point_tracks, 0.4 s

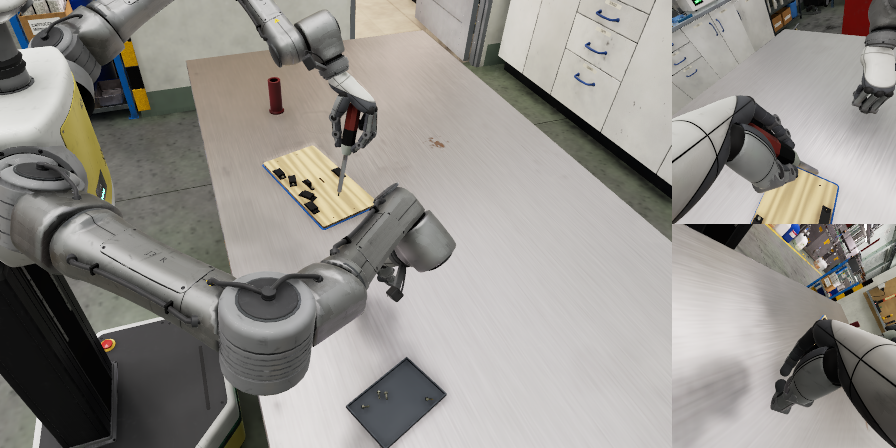R 83 104 995, 17 54 83, -78 -44 45, 0, tips 18 39 122, 19 63 124, 7 47 80, -11 44 71. L 27 -176 1076, -20 87 46, -97 -25 5, 19, tips 15 -31 134, 26 -66 135, 7 -66 135, -11 -47 60. Base. Camera 794, 0 -74 -67
0: (369.2, 244.9, 0.896)
1: (380.2, 277.2, 0.991)
2: (372.1, 272.4, 1.000)
3: (0.018, 0.039, 0.122)
4: (0.019, 0.063, 0.124)
5: (0.007, 0.047, 0.080)
6: (-0.011, 0.044, 0.071)
10: (359.6, 87.8, 1.021)
11: (338.8, 140.3, 1.077)
12: (356.1, 144.6, 1.075)
13: (0.015, -0.031, 0.134)
14: (0.026, -0.066, 0.135)
15: (0.007, -0.066, 0.135)
16: (-0.011, -0.047, 0.060)
base: (0.000, 0.000, 0.000)

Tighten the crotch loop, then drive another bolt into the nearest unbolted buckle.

0: (379.9, 236.8, 0.885)
1: (380.2, 283.6, 0.960)
2: (374.7, 276.8, 0.973)
5: (0.006, 0.047, 0.080)
6: (-0.011, 0.044, 0.072)
10: (322.9, 79.0, 1.067)
11: (313.5, 127.2, 1.144)
12: (323.3, 129.8, 1.140)
13: (0.016, -0.062, 0.122)
14: (0.023, -0.052, 0.129)
15: (0.006, -0.053, 0.129)
